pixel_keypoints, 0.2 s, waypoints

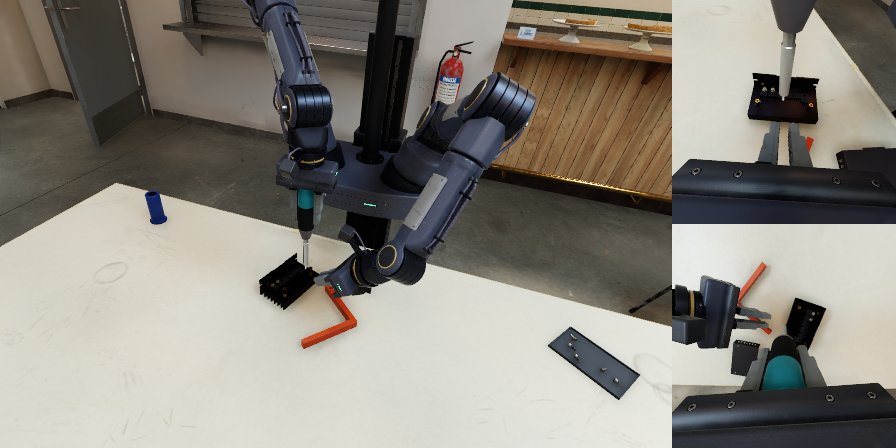R -61 -17 758, -6 83 56, -97 -17 15, 33. L -30 122 822, -66 23 72, 59 -43 68, 11. Base. Camera 1420, 6 -82 -57

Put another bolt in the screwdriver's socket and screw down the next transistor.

R445415564449491559442487557 L503554529473561526465571526 B500501500
